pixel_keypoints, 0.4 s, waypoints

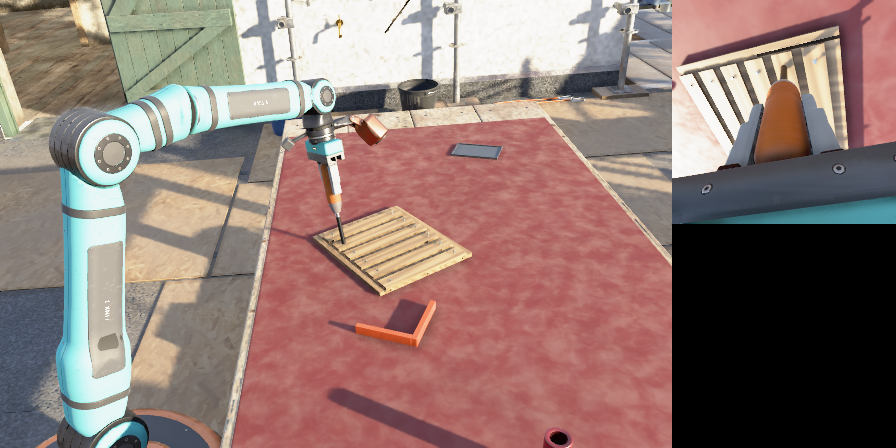R -9 -88 1515, 20 93 32, -46 -20 87, 34. Base. Camera 832, -8 -87 -49

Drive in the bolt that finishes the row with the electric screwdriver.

R477363525493433517487433512 B500500500
